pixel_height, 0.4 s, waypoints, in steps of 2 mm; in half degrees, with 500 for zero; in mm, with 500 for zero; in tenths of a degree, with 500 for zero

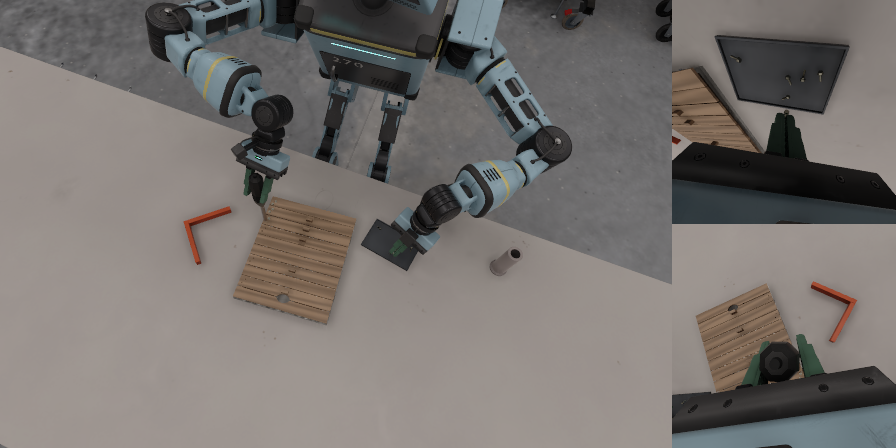R -156 861 488, -24 84 -49, -89 0 45, 35. L 206 999 401, -36 91 -19, 73 14 -67, 2. Base. Camera 1811, 4 90 43, 100 -5 0

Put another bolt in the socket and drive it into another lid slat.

R255193474500500500465 L377239416540491543499 B500500500
